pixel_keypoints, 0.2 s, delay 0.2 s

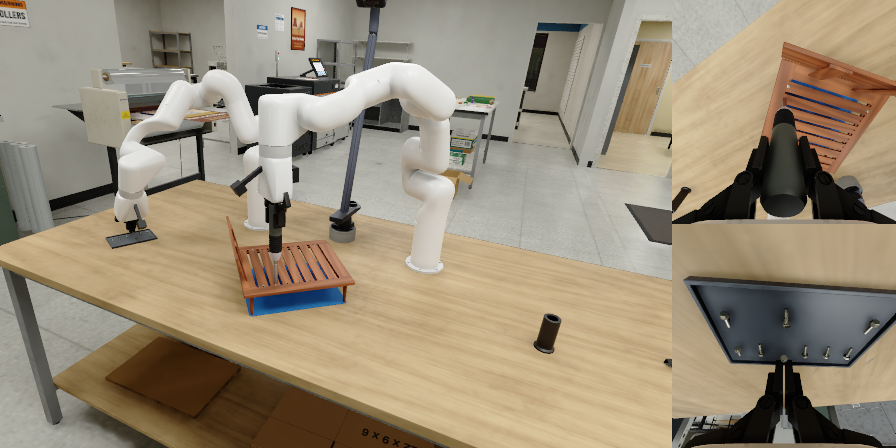R -731 4 1462, -31 74 60, -73 23 -64, 2. L -148 -21 1002, -6 92 38, -58 -34 74, 32. Camera 646, 5 -92 -38

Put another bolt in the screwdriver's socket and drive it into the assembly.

R296450485297490481294491486 L439419502437487490441491514
